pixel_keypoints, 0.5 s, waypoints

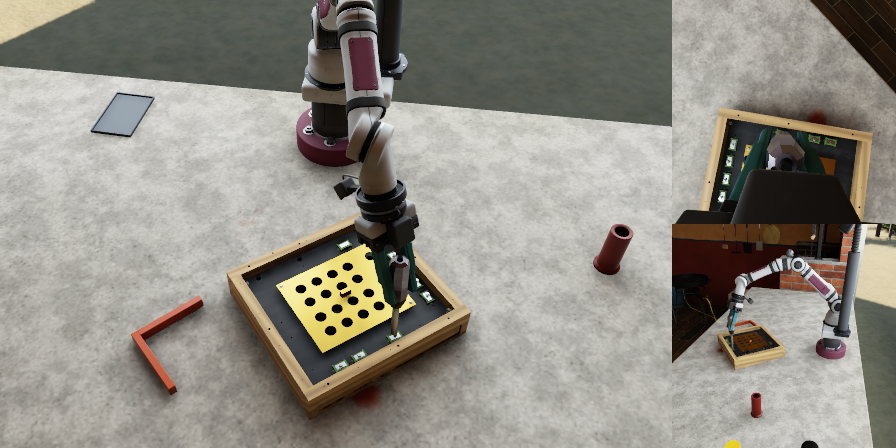R 95 97 983, 21 84 50, -81 44 -39, 29. Camera 966, 0 -68 -73

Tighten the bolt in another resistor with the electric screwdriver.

R551499503569594498559604509
